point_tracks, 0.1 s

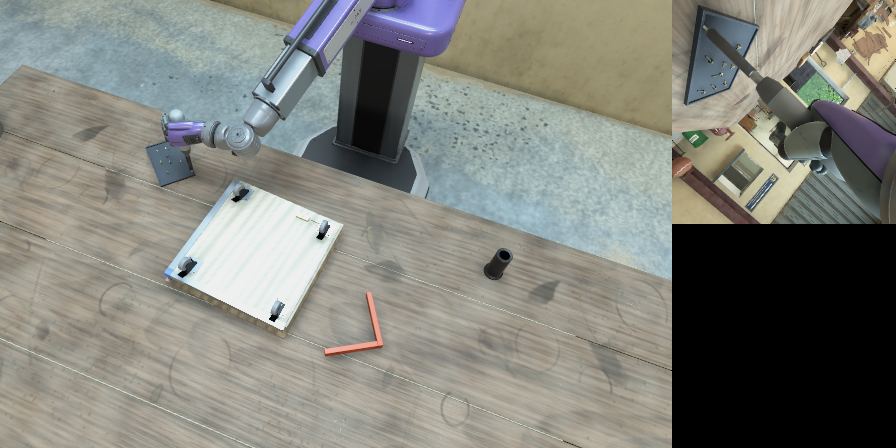R -418 -271 1261, -55 -71 44, -83 52 -19, 0, tips 35 65 102, 19 32 74, 6 29 74, -8 26 69, -20 27 71. Base. Camera 1107, 5 -53 -85
0: (188.7, 145.8, 1.207)
1: (172.2, 113.3, 1.263)
2: (165.1, 117.1, 1.259)
3: (0.035, 0.065, 0.102)
4: (0.019, 0.032, 0.074)
5: (0.006, 0.029, 0.074)
6: (-0.008, 0.026, 0.069)
7: (-0.020, 0.027, 0.071)
base: (0.000, 0.000, 0.000)

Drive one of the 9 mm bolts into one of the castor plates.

0: (189.2, 145.3, 1.206)
1: (172.0, 113.5, 1.262)
2: (164.9, 117.5, 1.258)
3: (0.034, 0.068, 0.101)
4: (0.019, 0.032, 0.073)
5: (0.005, 0.029, 0.074)
6: (-0.009, 0.029, 0.053)
7: (-0.017, 0.027, 0.050)
